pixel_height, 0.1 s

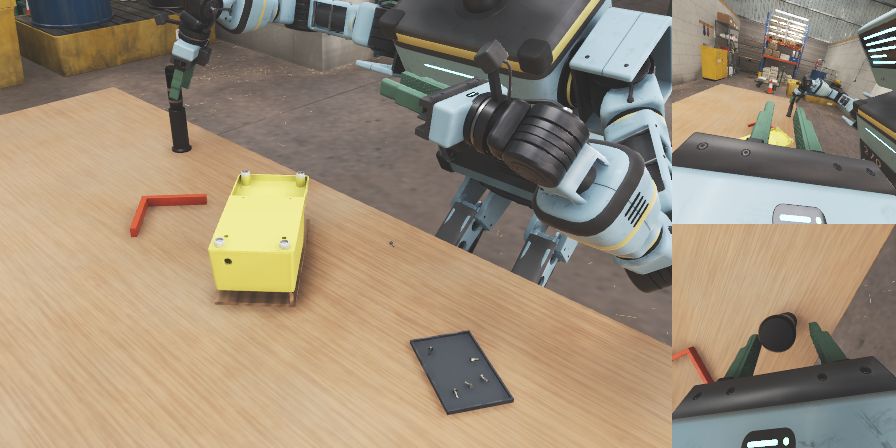R -361 501 1476, -34 94 4, 12 0 99, 68. L 81 269 804, -70 -9 71, 71 0 70, 28. Base. Camera 656, 0 51 86, 100 0 0

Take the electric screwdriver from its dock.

R174089150500500500500 L399084388500500500500 B500500500
